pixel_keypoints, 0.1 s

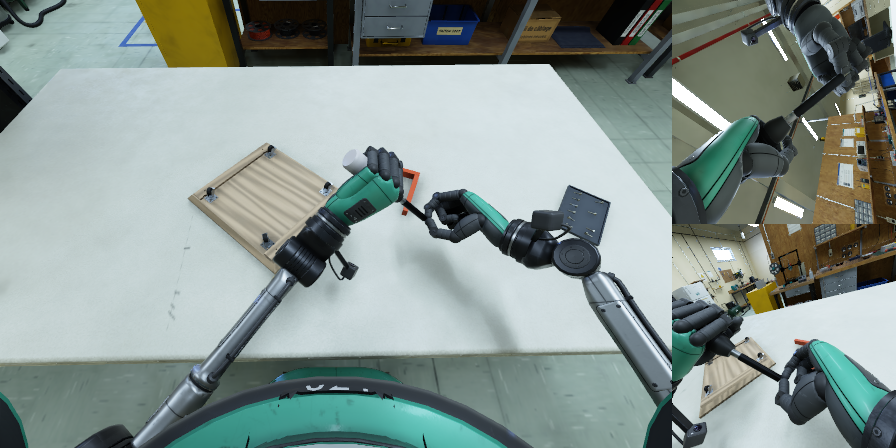R 159 -5 523, -83 23 50, 5 -88 48, 0, tips 18 41 106, 19 53 107, 6 44 66, -10 42 59, -21 41 53. L 80 -116 466, 23 -86 46, -79 11 61, 0, tips 35 -63 103, 20 -37 69, 6 -36 69, -9 -32 64, -22 -30 62. Base. Head 0 52. Camera 562, 0 -54 -84

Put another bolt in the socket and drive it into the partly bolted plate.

R658469500586502500585488500t500502499i501498499m500499501r500500500l500500500 L535485491541394492552389492t500498500i501491487m500493488r499490490l500491487 B500500500 E500500
